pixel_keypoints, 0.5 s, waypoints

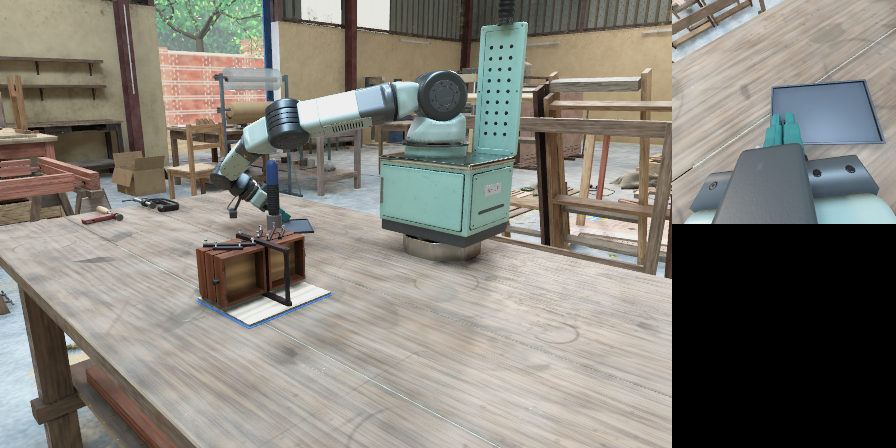R -157 -22 1517, 74 56 38, 30 24 -93, 6. Camera 389, -1 -97 -26

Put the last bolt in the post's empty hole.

R417428483446466481446468486
